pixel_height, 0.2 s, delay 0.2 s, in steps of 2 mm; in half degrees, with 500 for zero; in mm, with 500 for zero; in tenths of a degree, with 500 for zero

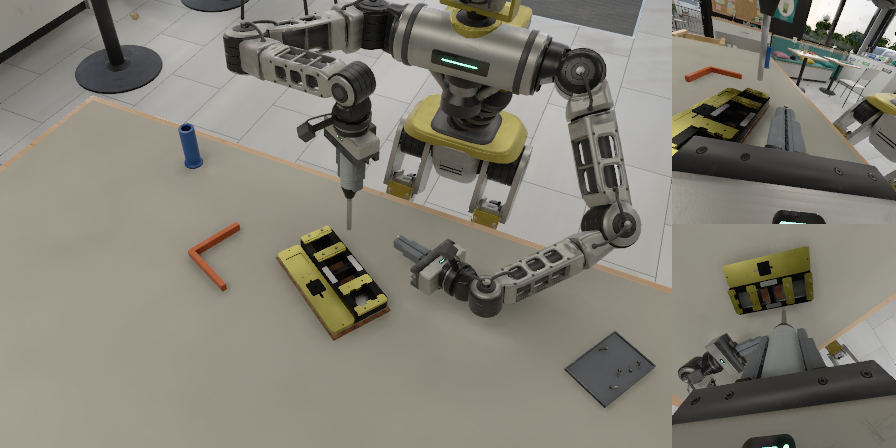R 27 783 842, 0 100 0, -55 0 84, 38. L 133 932 805, -68 12 72, 73 0 69, 2. Base. Camera 1799, 0 74 68, 100 0 0

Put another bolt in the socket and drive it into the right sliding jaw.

R387168528500500500490 L400243433500500500499 B500500500
